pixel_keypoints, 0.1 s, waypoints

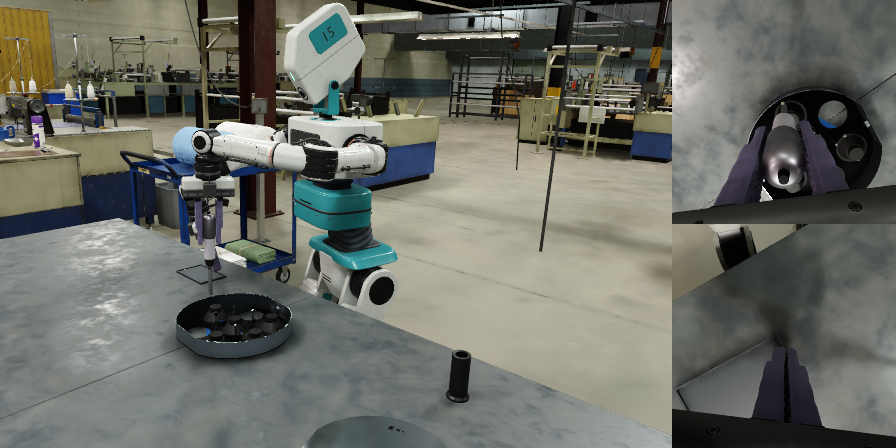R -382 136 1736, 23 93 30, 16 27 -95, 2. L -335 41 1436, -4 97 26, 95 -5 32, 36. Base. Camera 1409, 3 -96 -27

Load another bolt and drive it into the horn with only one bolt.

R374508492380558496382562493 L375444505381510502373510510 B500500500
